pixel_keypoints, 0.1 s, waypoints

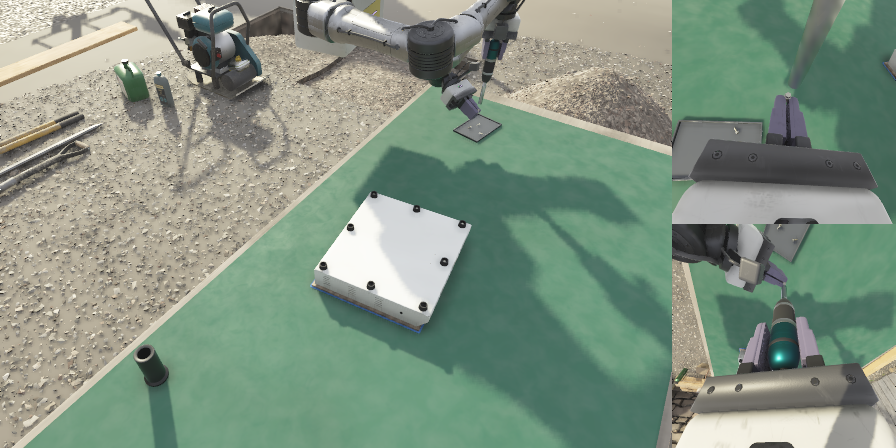R 435 -476 1286, 0 70 71, 99 8 -9, 31. L 426 -345 1433, 56 79 -23, -79 43 -44, 2. Base. Camera 878, -1 -71 -70

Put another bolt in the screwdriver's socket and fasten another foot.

R664185508650250506657251508 L612291500634334501637332499 B500500500
